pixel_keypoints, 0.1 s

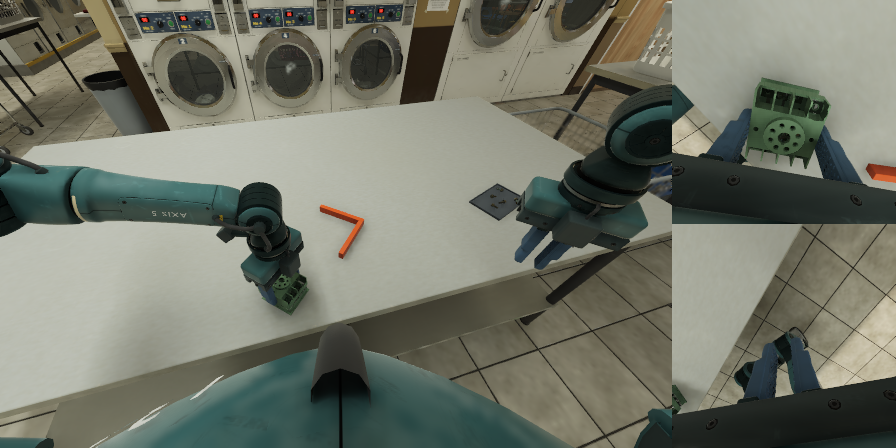R 303 51 393, 0 69 72, 88 35 -33, 17. L -108 123 520, 1 70 72, 49 -63 60, 65. Base. Head 1 46. Camera 499, 0 -69 -72

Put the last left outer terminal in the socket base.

R748459500 L437534503459567499435612507 B500500500
